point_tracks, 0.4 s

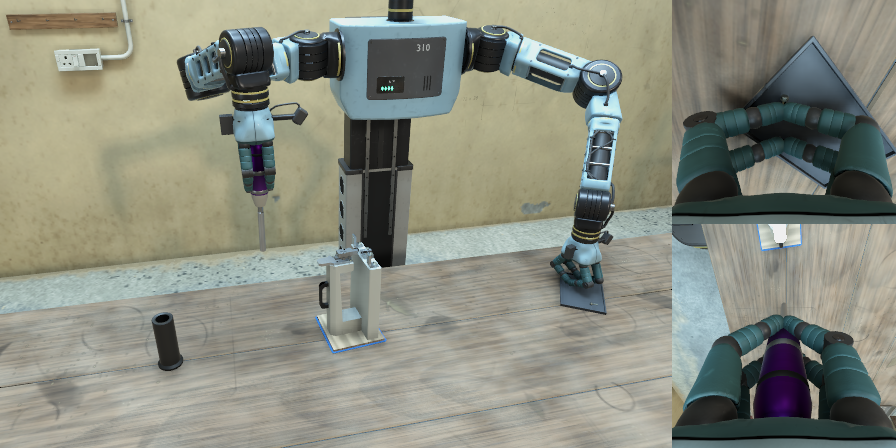R -135 -72 894, 2 89 46, 22 44 -87, 0, tips 20 -7 130, 19 5 131, -19 9 129, -19 -9 129. L 585 151 1259, 3 88 47, 41 42 -81, 0, tips 19 5 108, 19 -6 108, -19 -6 108, -19 6 108. Base. Camera 709, 0 -89 -46
0: (251.3, 113.7, 0.839)
1: (257.2, 179.4, 0.902)
2: (258.2, 183.7, 0.885)
3: (0.020, -0.007, 0.130)
4: (0.019, 0.005, 0.131)
5: (-0.019, 0.009, 0.129)
6: (-0.019, -0.009, 0.129)
10: (582.4, 242.2, 1.203)
11: (576.0, 286.4, 1.251)
12: (569.6, 282.3, 1.267)
13: (0.019, 0.005, 0.108)
14: (0.019, -0.006, 0.108)
15: (-0.019, -0.006, 0.108)
16: (-0.019, 0.006, 0.108)
base: (0.000, 0.000, 0.000)

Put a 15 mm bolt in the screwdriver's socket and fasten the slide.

0: (251.9, 112.7, 0.838)
1: (257.9, 178.4, 0.902)
2: (258.9, 182.7, 0.885)
3: (0.019, 0.001, 0.126)
4: (0.019, -0.010, 0.123)
5: (-0.019, -0.002, 0.124)
6: (-0.019, 0.003, 0.124)
10: (583.9, 237.3, 1.198)
11: (577.4, 281.9, 1.246)
12: (571.0, 277.7, 1.263)
13: (0.019, 0.002, 0.107)
14: (0.019, -0.001, 0.105)
15: (-0.019, -0.002, 0.106)
16: (-0.019, 0.002, 0.106)
